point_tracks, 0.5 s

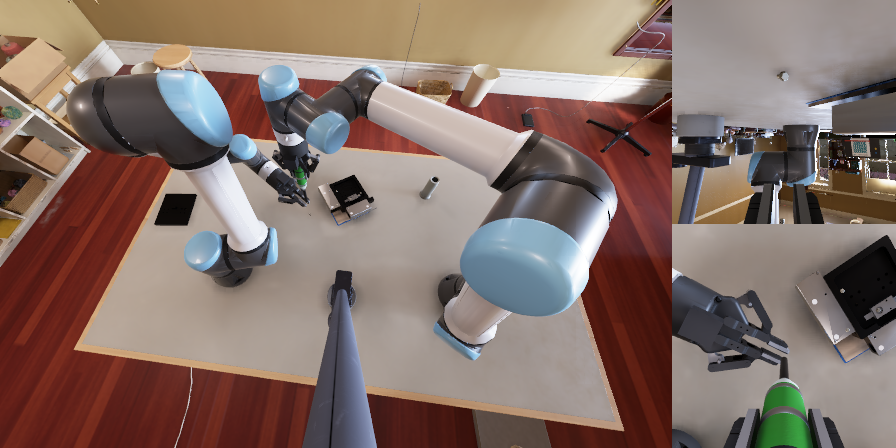R -111 -160 689, 0 40 92, 99 11 -5, 31. L -129 -92 869, 76 64 2, 60 -72 34, 12. Camera 842, 0 -42 -91
0: (292.0, 142.6, 0.579)
1: (290.8, 170.2, 0.690)
2: (307.1, 171.9, 0.687)
10: (277.9, 179.2, 0.866)
11: (304.4, 196.5, 0.875)
12: (299.0, 202.2, 0.864)

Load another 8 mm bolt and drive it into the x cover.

0: (291.1, 139.1, 0.567)
1: (295.0, 168.2, 0.678)
2: (301.6, 168.9, 0.677)
